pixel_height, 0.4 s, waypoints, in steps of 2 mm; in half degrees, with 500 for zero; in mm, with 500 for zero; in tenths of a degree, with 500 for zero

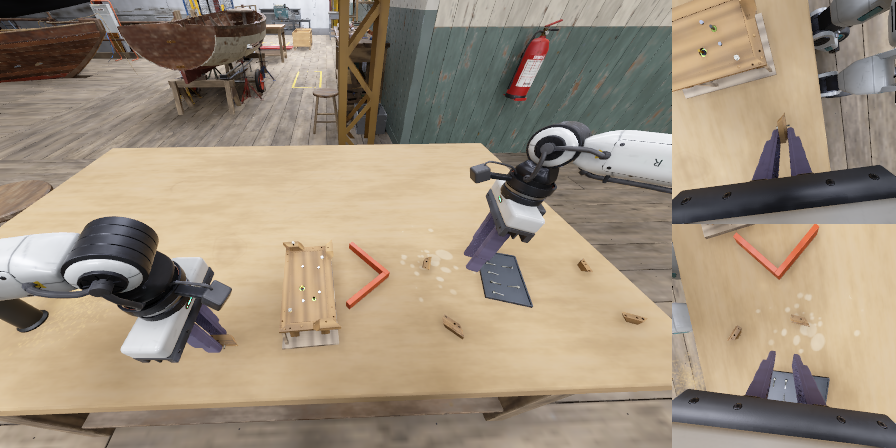R 300 414 331, -12 99 -3, 29 7 95, 31. L -217 445 172, 2 100 7, 0 7 -100, 14. Base. Camera 1257, 0 68 73, 100 0 0

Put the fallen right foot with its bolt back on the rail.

R405234449488511529497 L235288429539537495495 B500500500
